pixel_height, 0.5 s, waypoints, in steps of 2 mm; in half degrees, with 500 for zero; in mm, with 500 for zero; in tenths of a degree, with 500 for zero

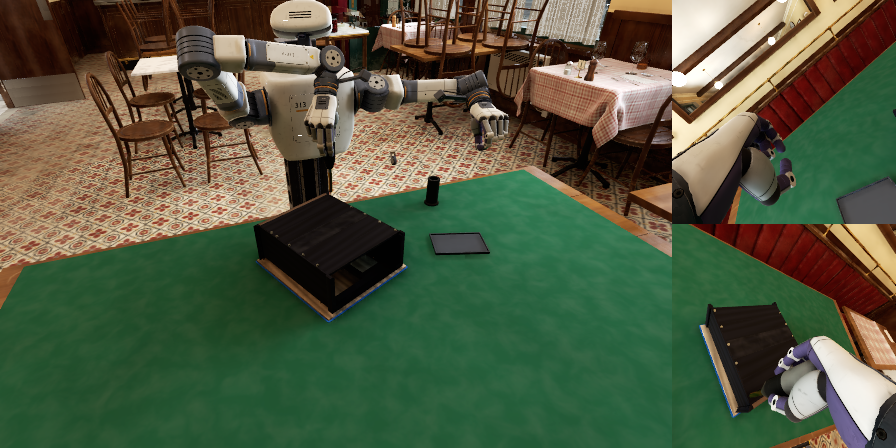R -34 413 990, 2 100 3, -22 3 -98, 26, tips 16 23 124, 23 63 125, 5 64 126, -10 43 56, -22 42 51. L 365 419 948, 1 86 -50, -2 50 86, 2, tips 18 -35 107, 18 -60 108, 6 -43 74, -10 -41 66, -21 -39 59. Base. Camera 1441, -2 55 83, 100 4 0

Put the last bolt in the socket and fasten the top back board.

R328150511500500500485t501524493i498488496m500487495r500500500l501499501 L483151511500500500501t500501500i500500500m500500500r500500500l500500500 B500500500
